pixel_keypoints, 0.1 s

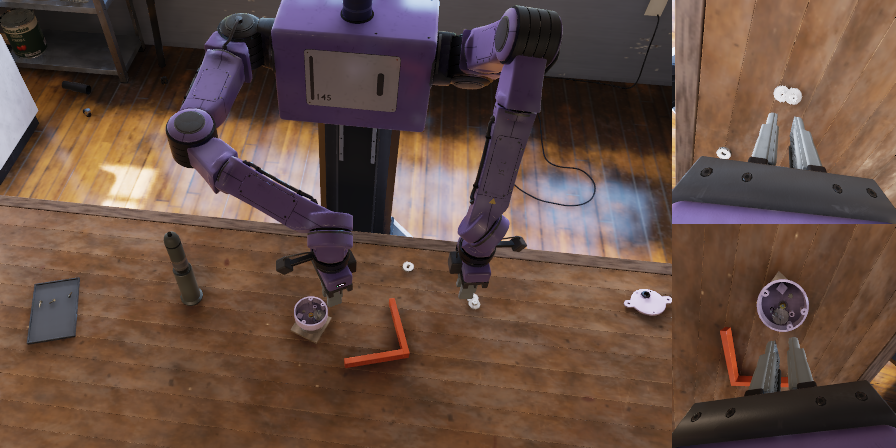R -8 143 1244, 1 62 78, -38 -72 58, 15. L 270 134 1302, 0 62 79, 4 79 -62, 19. Base. Camera 1923, 0 -62 -79

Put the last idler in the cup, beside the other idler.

L638547500630608500625584500 B500500500
